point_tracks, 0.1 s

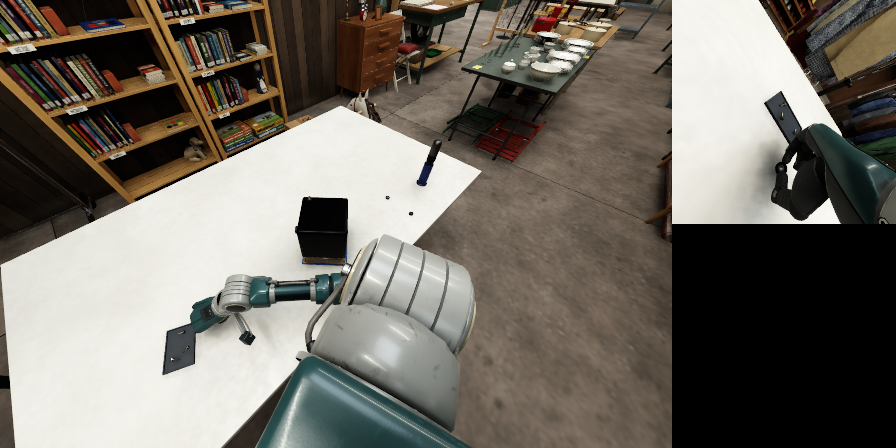R -356 285 667, -22 36 91, -87 35 -35, 5, tips 17 31 107, 18 58 108, 6 44 70, -10 40 62, -22 39 56. Base. Head -64 52. Camera 715, 0 -61 -79
0: (202.6, 319.9, 0.558)
1: (219.9, 316.5, 0.672)
2: (211.0, 320.7, 0.663)
3: (0.017, 0.031, 0.107)
4: (0.018, 0.058, 0.108)
5: (0.006, 0.044, 0.070)
6: (-0.010, 0.040, 0.062)
7: (-0.022, 0.039, 0.056)
base: (0.000, 0.000, 0.000)
head: (-1.114, 0.909)

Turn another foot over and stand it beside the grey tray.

0: (200.4, 312.2, 0.566)
1: (219.6, 316.9, 0.672)
2: (211.7, 320.7, 0.664)
3: (0.017, 0.033, 0.105)
4: (0.019, 0.056, 0.107)
5: (0.006, 0.043, 0.070)
7: (-0.021, 0.039, 0.057)
